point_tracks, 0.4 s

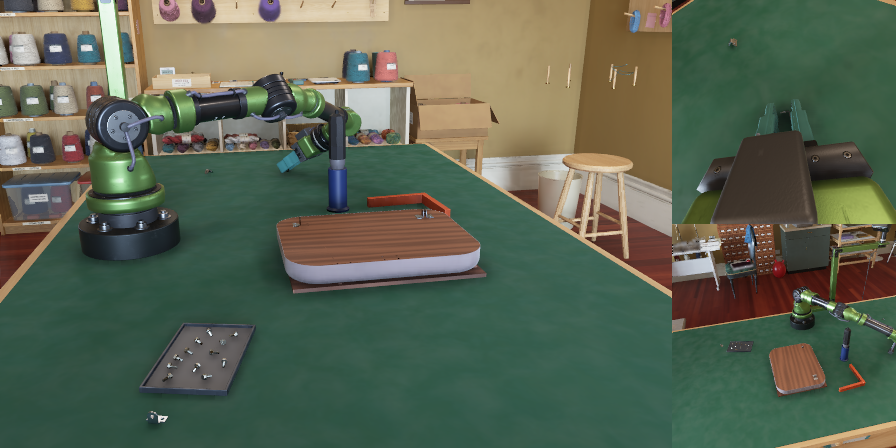R -130 -155 1596, -71 43 55, 47 -28 83, 22. Camera 375, -1 -95 -32
0: (317.2, 140.8, 1.530)
1: (280.9, 165.5, 1.579)
2: (289.6, 162.3, 1.614)

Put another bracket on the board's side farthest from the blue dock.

0: (317.7, 142.1, 1.530)
1: (281.3, 166.7, 1.578)
2: (290.0, 163.4, 1.614)
